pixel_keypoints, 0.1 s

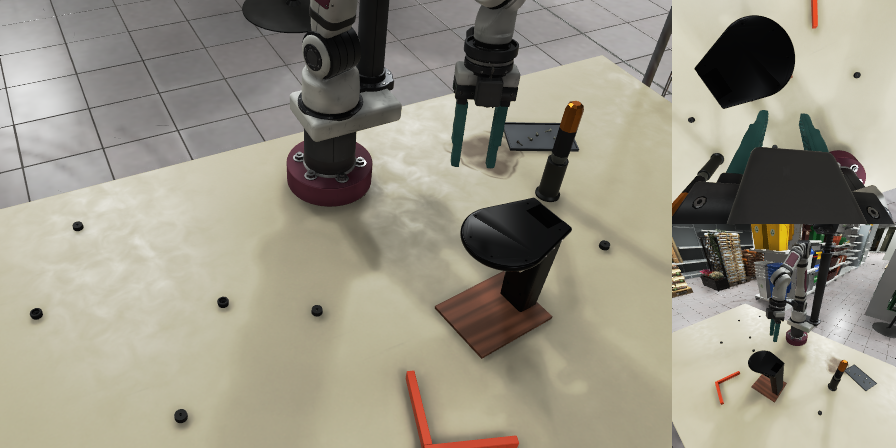R 199 -96 966, -2 82 57, -100 -5 3, 39. Camera 871, 2 -72 -69

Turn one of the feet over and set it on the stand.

R623321517627442505592433512
